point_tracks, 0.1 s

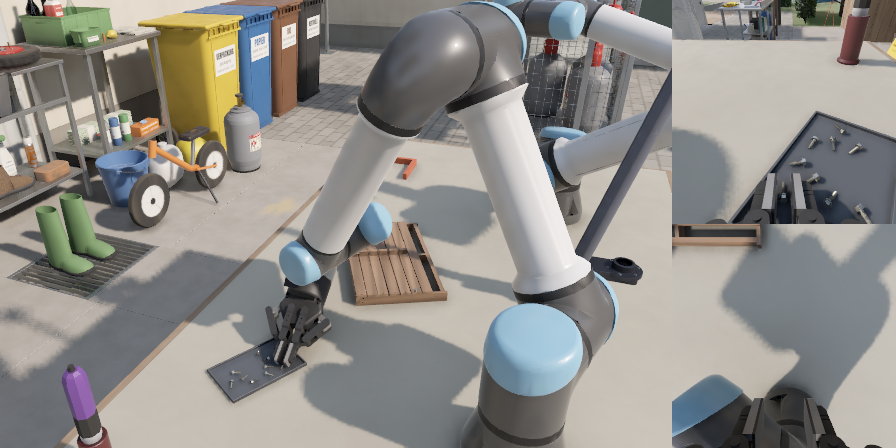R 389 -249 1375, 2 89 46, -8 -46 88, 30. L -88 225 1008, -29 81 -51, -94 -15 31, 10. Camera 1454, -2 -88 -47
0: (501.2, 70.5, 1.319)
1: (499.0, 123.6, 1.353)
2: (492.2, 117.4, 1.397)
10: (306.9, 290.9, 1.069)
11: (277.6, 347.7, 1.012)
12: (293.0, 351.4, 1.003)

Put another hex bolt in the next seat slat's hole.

10: (306.9, 291.9, 1.068)
11: (279.0, 349.4, 1.011)
12: (291.9, 352.4, 1.003)
